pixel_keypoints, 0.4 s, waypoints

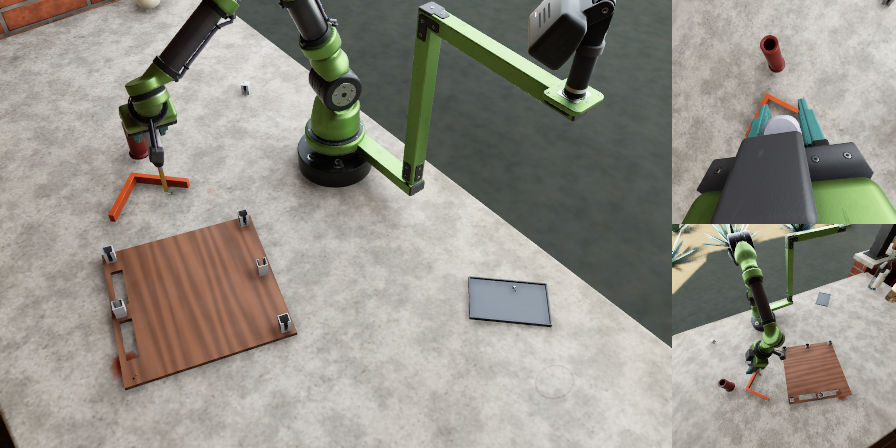R -377 -187 1265, -27 17 95, 89 -34 32, 39. Camera 970, 0 -68 -74

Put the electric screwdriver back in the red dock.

R311323493300360495324349493
